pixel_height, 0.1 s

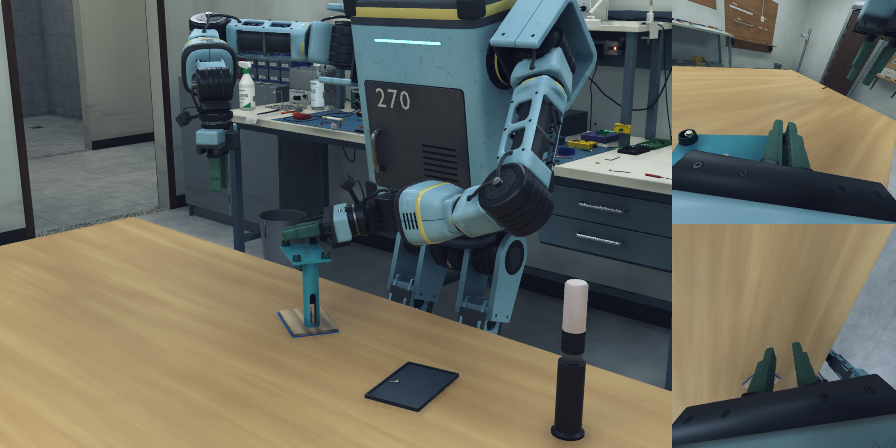R -249 419 1836, 0 100 0, 27 0 96, 24. L -98 485 1686, -98 20 1, 1 -1 100, 6. Base. Camera 650, 0 27 96, 100 1 0

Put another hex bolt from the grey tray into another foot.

L289233165500500500494 B500500500
